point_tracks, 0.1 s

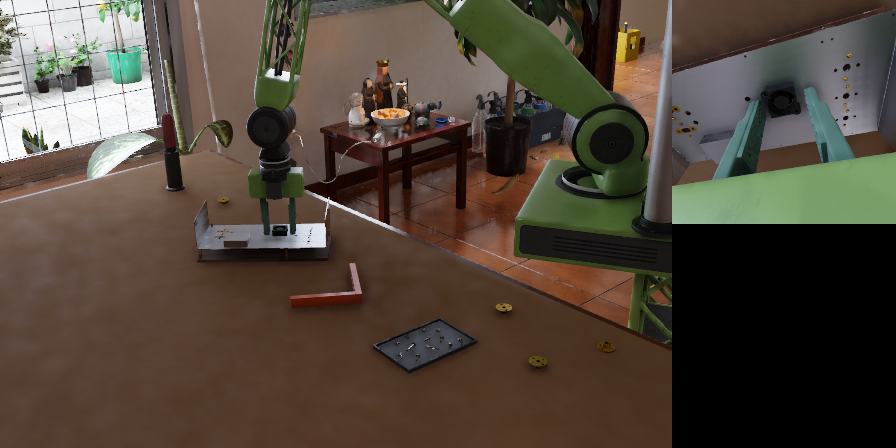R -120 18 1734, 4 92 38, 100 -2 -6, 44. Base. Camera 725, -4 -92 -39
0: (275.2, 178.7, 1.688)
1: (264.3, 231.8, 1.736)
2: (294.1, 231.2, 1.732)
base: (0.000, 0.000, 0.000)

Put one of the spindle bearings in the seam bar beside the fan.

0: (275.2, 178.6, 1.688)
1: (265.2, 231.8, 1.736)
2: (293.3, 231.2, 1.732)
